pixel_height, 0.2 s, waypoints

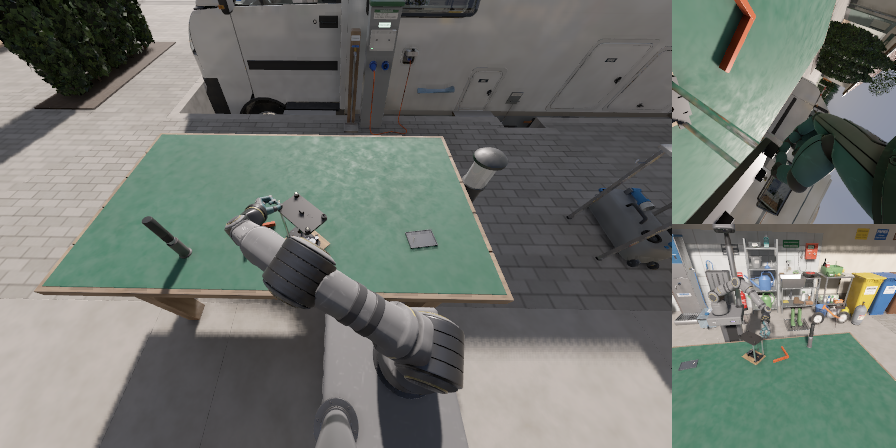R -191 586 502, 68 42 59, -69 11 71, 0, tips 14 34 90, 16 44 92, 5 37 59. Base. Head 1 55. Camera 797, 0 82 58, 100 0 0

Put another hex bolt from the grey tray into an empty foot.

R279202211508500499500t500501500i500499499m500500499 B500500500
